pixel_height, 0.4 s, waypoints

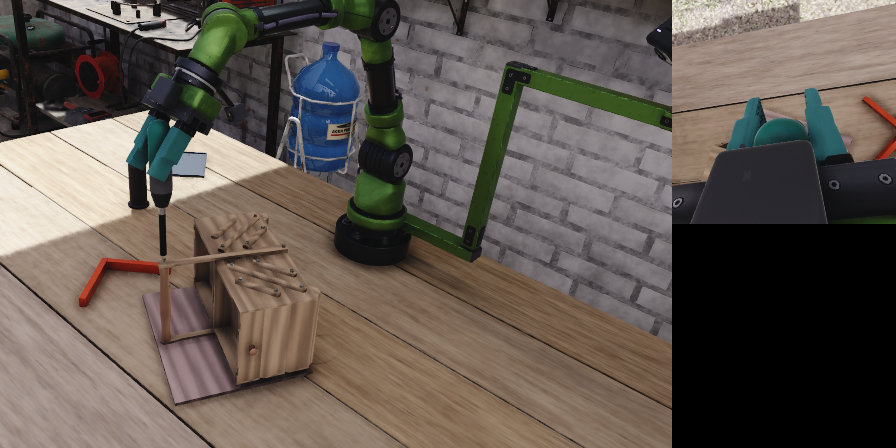R -218 374 782, -38 79 -48, -78 0 63, 37. Camera 708, 6 49 87, 99 -12 0

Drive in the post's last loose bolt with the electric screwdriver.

R148166330500500500490
